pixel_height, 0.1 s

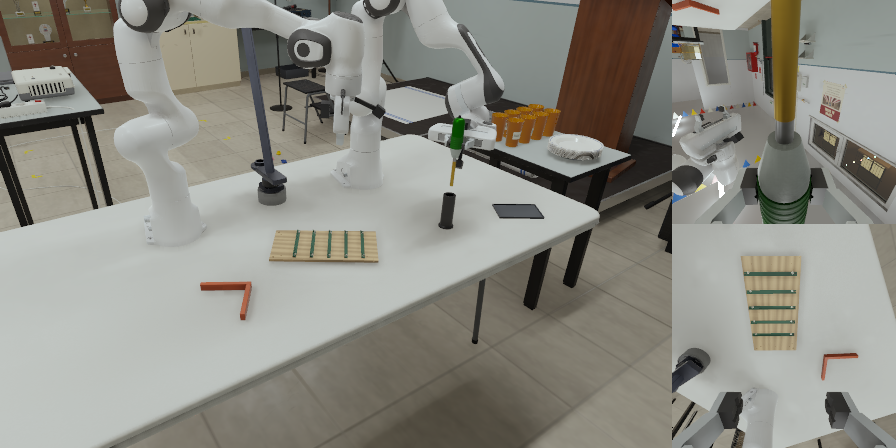R 12 420 1206, -5 100 0, -2 0 -100, 64. L 357 509 1379, -45 3 -89, 89 1 -45, 36. Camera 786, 0 49 87, 100 0 0

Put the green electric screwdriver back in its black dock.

R339134366 L454155240500500500490
